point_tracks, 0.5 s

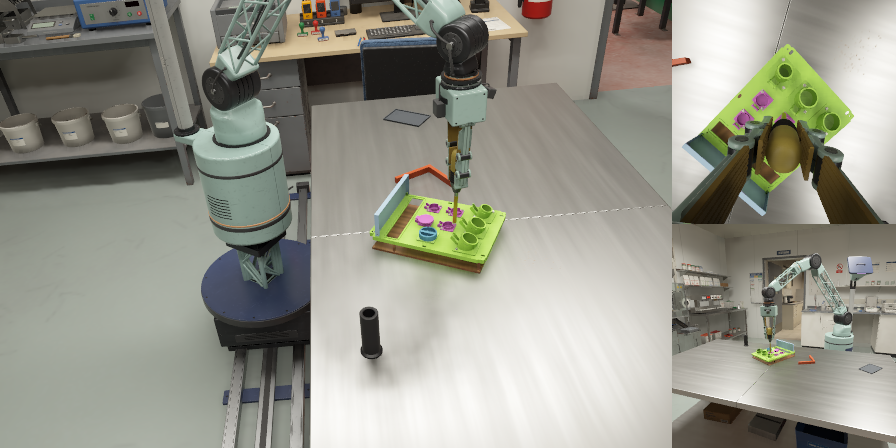R 301 -121 1456, 9 81 58, 19 56 -81, 34. Base. Camera 1708, -9 -82 -57
0: (458.3, 130.0, 1.386)
1: (452.9, 168.6, 1.477)
2: (460.7, 179.3, 1.434)
base: (0.000, 0.000, 0.000)

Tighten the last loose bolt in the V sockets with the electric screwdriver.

0: (458.5, 130.7, 1.385)
1: (453.7, 170.2, 1.472)
2: (460.2, 179.0, 1.436)
